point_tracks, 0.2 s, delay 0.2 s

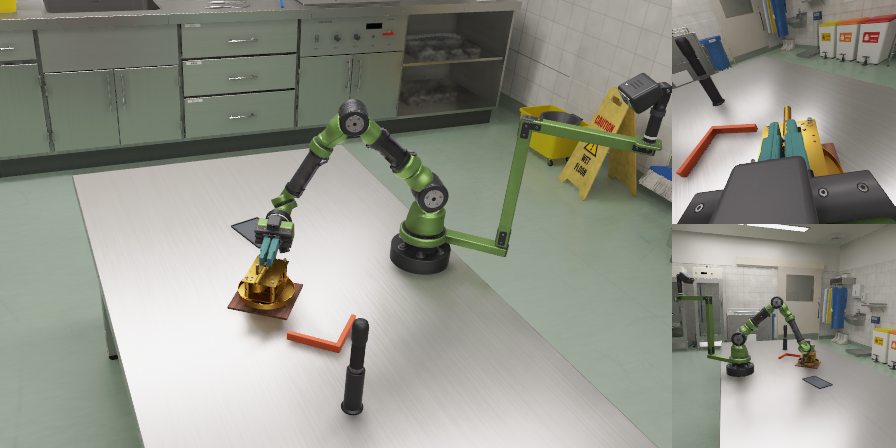R -173 87 1760, -15 66 -74, -99 -12 10, 8. Camera 1079, 7 -87 -50
0: (275.6, 226.1, 1.849)
1: (270.9, 258.9, 1.759)
2: (259.7, 257.4, 1.762)

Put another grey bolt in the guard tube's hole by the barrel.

0: (275.7, 226.6, 1.849)
1: (270.5, 259.4, 1.760)
2: (260.2, 258.1, 1.762)
